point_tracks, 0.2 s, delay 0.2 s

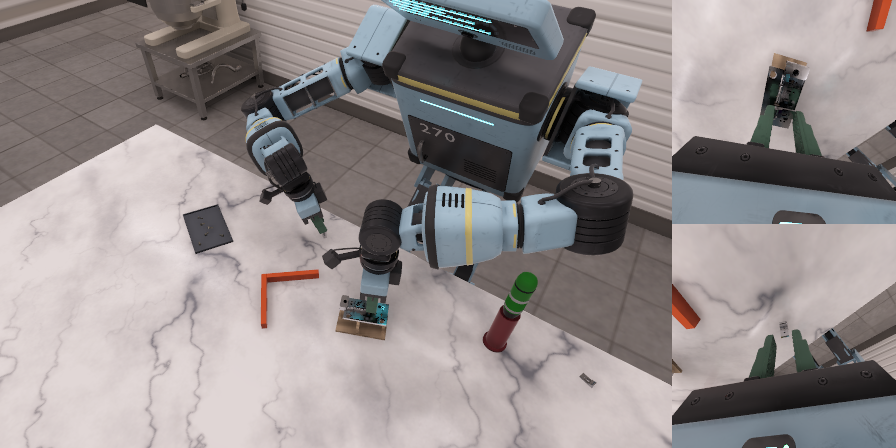R -39 -1 1052, 32 60 73, -25 -69 68, 24. L 73 151 851, -2 70 71, 16 -70 69, 27. Base. Camera 798, 1 -70 -71
0: (300.8, 190.8, 0.964)
1: (321.3, 228.9, 1.037)
2: (317.3, 216.7, 1.067)
10: (376.6, 260.4, 0.765)
11: (372.7, 289.2, 0.867)
12: (370.3, 308.6, 0.835)
base: (0.000, 0.000, 0.000)

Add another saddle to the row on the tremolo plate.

0: (300.9, 191.0, 0.965)
1: (321.4, 229.1, 1.037)
2: (317.4, 216.9, 1.067)
10: (375.9, 263.9, 0.769)
11: (371.5, 297.6, 0.862)
12: (370.2, 305.8, 0.848)
